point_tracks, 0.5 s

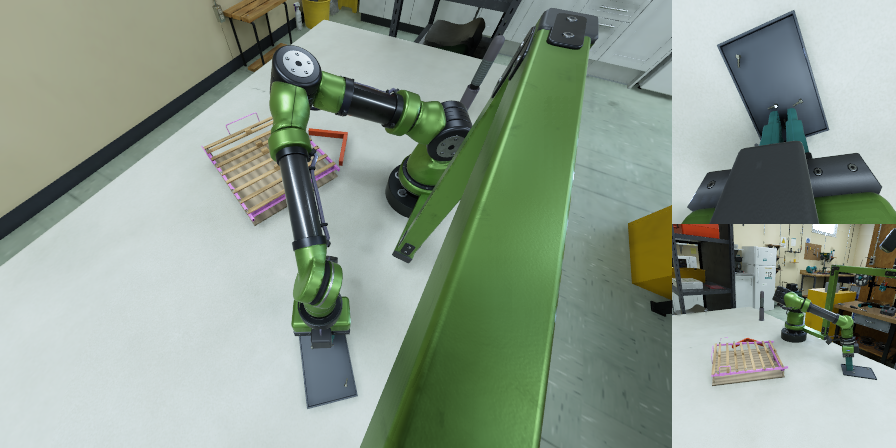R -24 225 457, 0 68 73, -100 3 -2, 11. Camera 528, 0 -47 -88
0: (320.2, 309.8, 0.370)
1: (330.9, 333.1, 0.458)
2: (315.6, 333.6, 0.457)

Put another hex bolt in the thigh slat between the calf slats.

0: (319.9, 298.0, 0.376)
1: (330.7, 332.0, 0.451)
2: (315.2, 332.4, 0.451)
